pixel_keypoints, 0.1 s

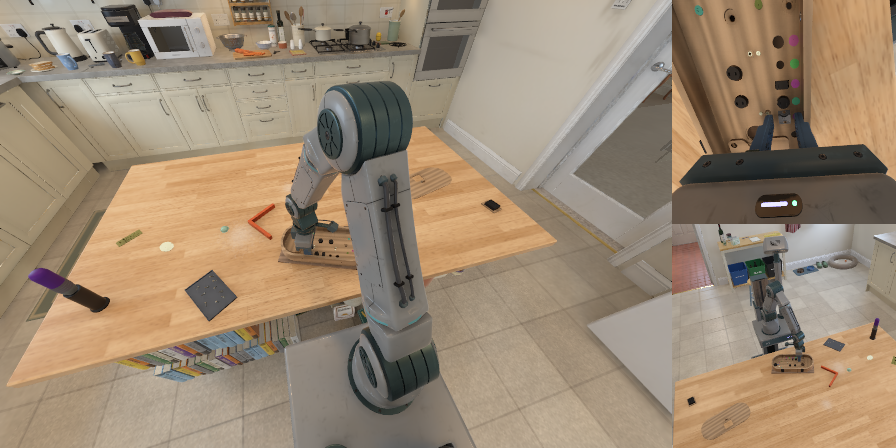R -92 91 772, 0 66 75, -10 74 -66, 30. Base. Head -15 49. Camera 679, 0 -66 -75

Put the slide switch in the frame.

R469504500474527504471549495 B500500500
